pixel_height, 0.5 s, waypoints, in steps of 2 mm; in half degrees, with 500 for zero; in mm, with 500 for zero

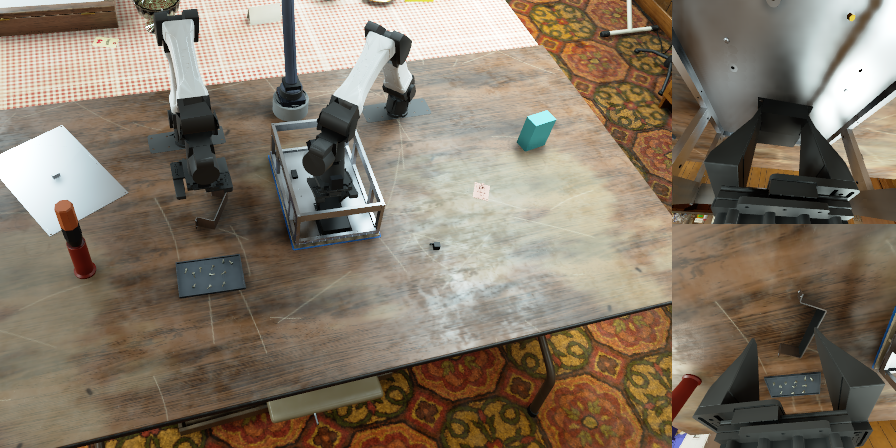R -213 1227 1091, 0 100 1, 96 0 28, 75. L 96 1276 1101, 8 95 -30, 97 -1 24, 51. Camera 2071, 7 78 63, 100 -9 0

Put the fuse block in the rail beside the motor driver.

R199181422500500500500 L327199398500500500496
